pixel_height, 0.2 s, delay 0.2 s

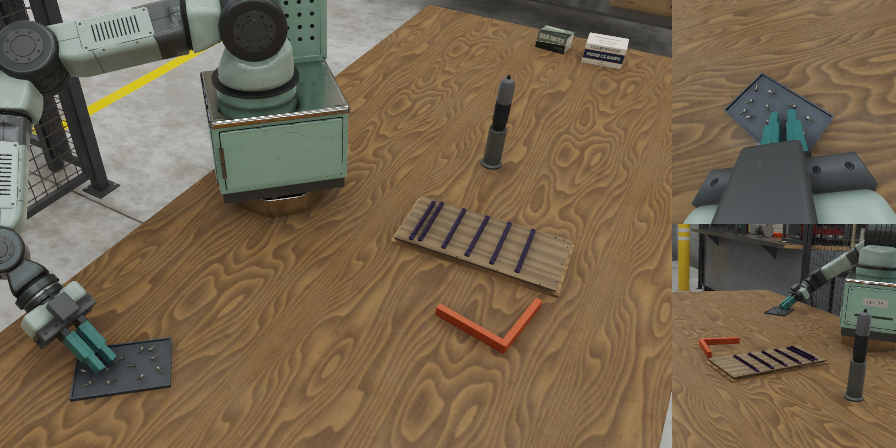R -357 788 601, 68 59 -44, -55 0 -84, 12. Camera 809, 1 65 76, 100 -1 0

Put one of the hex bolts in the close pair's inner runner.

R100358022500500500500
